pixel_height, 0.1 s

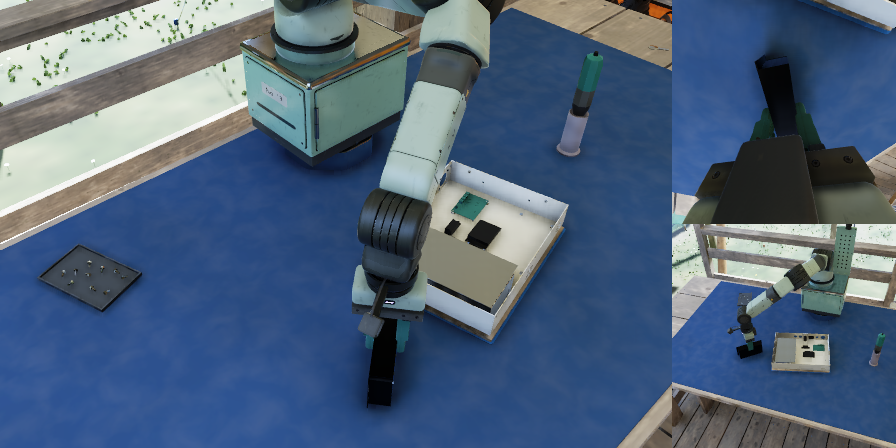R 69 760 586, 0 100 0, 99 0 -15, 33. Camera 830, 0 68 74, 100 0 0

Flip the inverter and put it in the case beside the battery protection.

R386330087500500500468
